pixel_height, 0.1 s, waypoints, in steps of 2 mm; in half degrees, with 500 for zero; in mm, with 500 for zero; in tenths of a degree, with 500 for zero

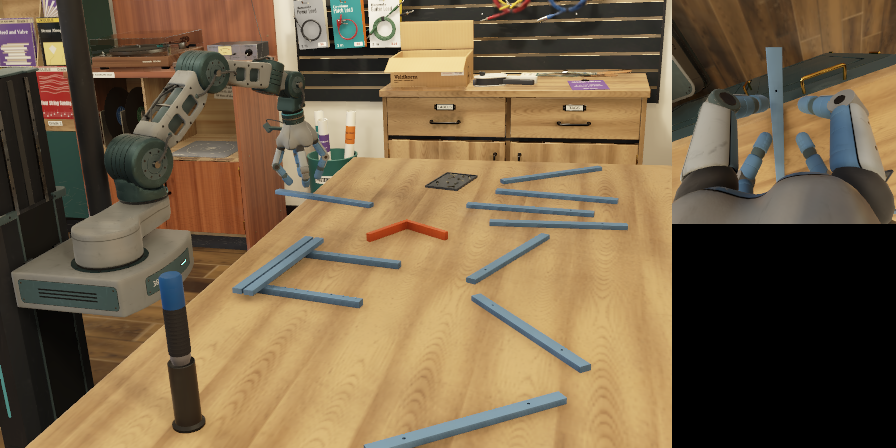R -119 582 2120, 9 99 12, 98 -11 17, 59, tips 0 -40 158, 38 0 157, 0 38 157, -38 0 157. Base. Camera 1400, -2 32 95, 100 5 0

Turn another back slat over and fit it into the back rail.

R309177408490499508501t500501500i502500500m500502500r498500500 B500500500
